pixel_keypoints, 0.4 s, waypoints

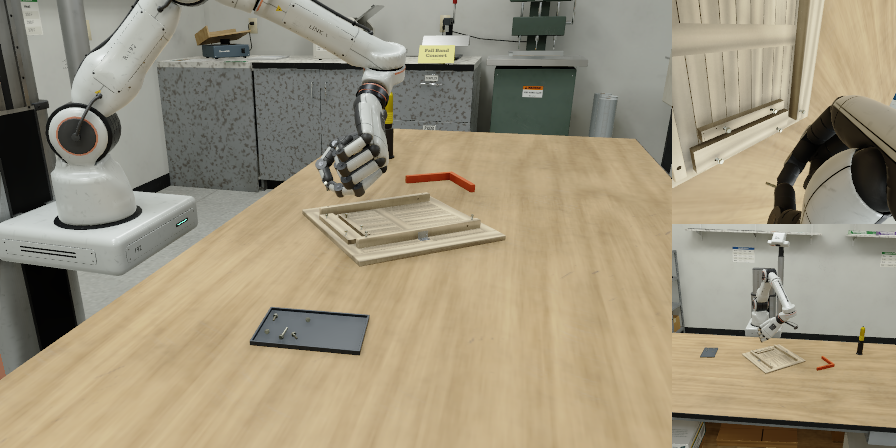R -24 -74 1101, -78 62 -2, 53 65 -55, 0, tips 24 59 154, 26 75 156, 9 62 97, -14 58 87, -31 57 79. Base. Camera 1167, -1 -94 -34

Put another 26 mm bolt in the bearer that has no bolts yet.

R528379557483435548488440545t500501499i500499500m500500500r500500500l500500500 B500500500
